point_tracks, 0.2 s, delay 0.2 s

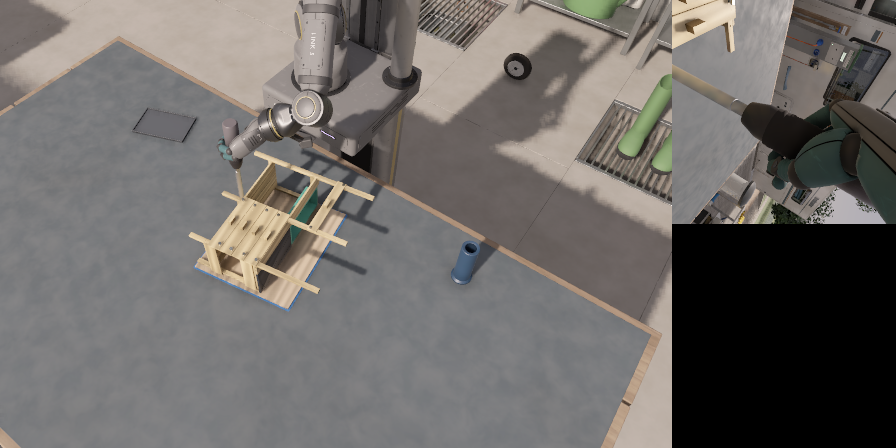R -227 -163 1189, -66 -16 73, -61 68 -40, 0, tips 13 40 103, 17 46 103, 4 31 100. Base. Camera 1138, 1 -59 -81
0: (256.6, 147.1, 1.102)
1: (226.7, 140.1, 1.193)
2: (220.0, 146.2, 1.185)
3: (0.013, 0.040, 0.103)
4: (0.017, 0.046, 0.103)
5: (0.004, 0.031, 0.100)
base: (0.000, 0.000, 0.000)

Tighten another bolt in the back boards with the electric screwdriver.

0: (257.4, 148.5, 1.108)
1: (227.7, 141.5, 1.200)
2: (221.0, 147.7, 1.192)
3: (0.015, 0.054, 0.097)
4: (0.016, 0.034, 0.097)
5: (0.004, 0.030, 0.100)
